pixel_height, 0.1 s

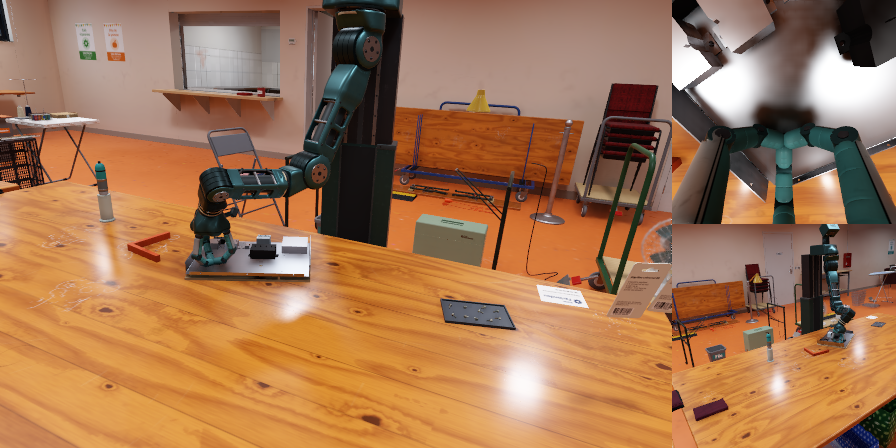R -300 481 994, 0 100 0, 53 0 -85, 0, tips 0 -8 137, 7 4 137, -7 4 136. Base. Camera 494, 2 34 94, 100 -5 0

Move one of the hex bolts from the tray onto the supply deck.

R212264012500500500501t500499500i501500500m499501500 B500500500
